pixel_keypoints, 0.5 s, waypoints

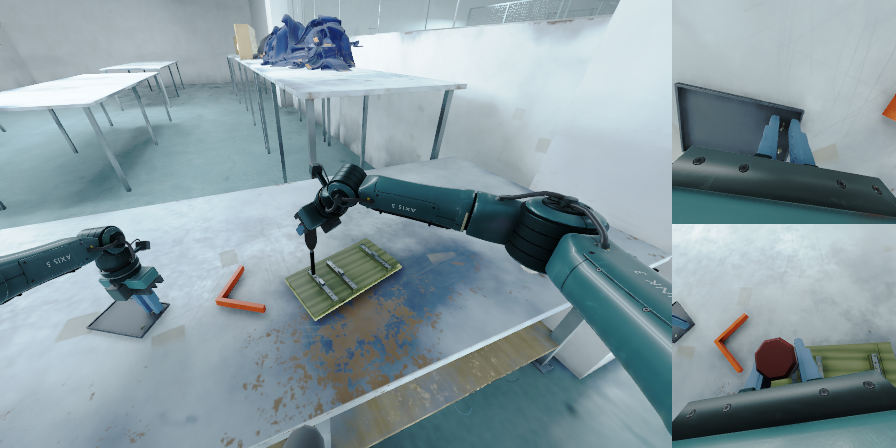R -72 7 630, -45 37 81, 71 -41 58, 30. L -459 209 637, 11 82 56, 99 -1 -17, 15. Base. Camera 1313, 0 -82 -57

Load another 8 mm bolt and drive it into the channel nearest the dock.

R491473501467506514474501488 L295565495323618499313616495 B500500500
